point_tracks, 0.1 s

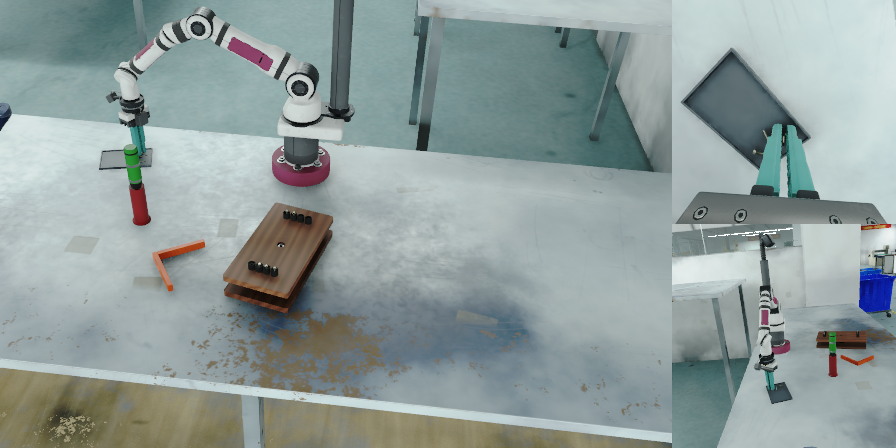R -583 -221 2154, -1 80 60, 59 -48 65, 6. Camera 1191, 4 -79 -62
0: (133.2, 113.1, 2.082)
1: (136.1, 150.7, 2.145)
2: (142.8, 147.1, 2.162)

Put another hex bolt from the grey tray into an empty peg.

0: (133.5, 113.1, 2.082)
1: (137.2, 150.3, 2.148)
2: (142.3, 147.5, 2.161)
